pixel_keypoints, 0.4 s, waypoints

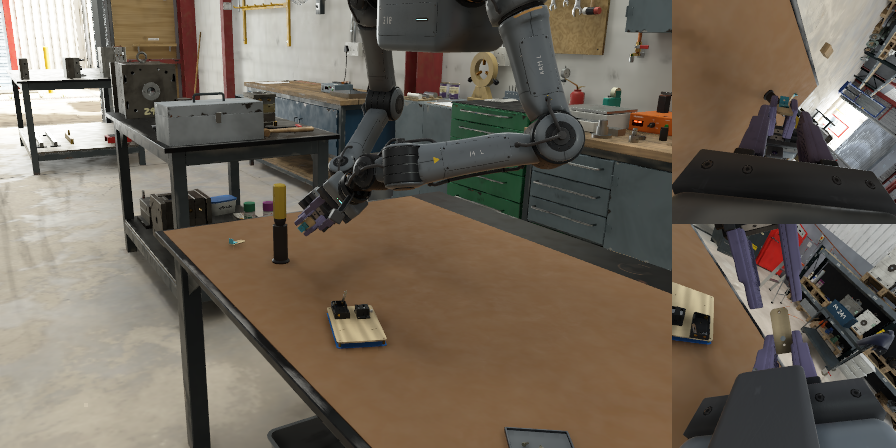R -70 2 1448, -34 39 -86, -65 -75 -9, 21. L -40 -17 1396, -56 41 72, -65 -75 -8, 36. Base. Camera 594, 1 -96 -29

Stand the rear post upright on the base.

R487471500474508500464492500 L505459515467480514483508514 B500500500
